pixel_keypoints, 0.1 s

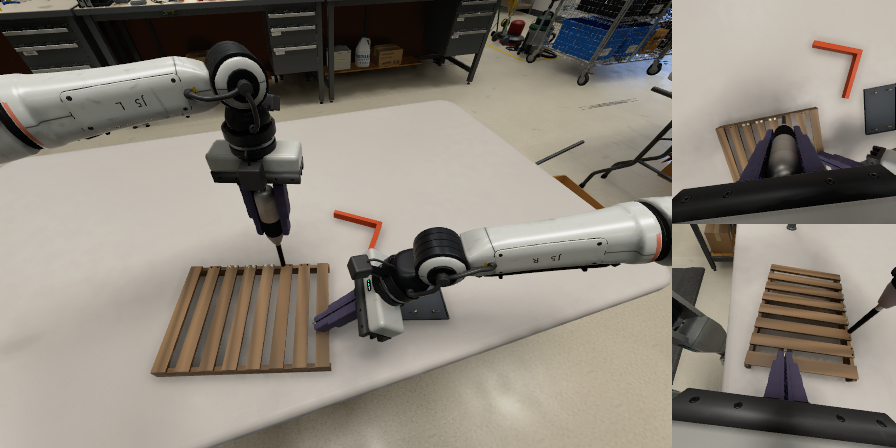R -25 182 502, -61 54 58, -3 -74 67, 2. L -116 4 506, 0 68 73, 100 2 -2, 36. Base. Head 1 48. Camera 542, 0 -67 -74

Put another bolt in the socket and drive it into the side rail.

R529611514486654516486642508 L424426507450504506425504506 B500500500
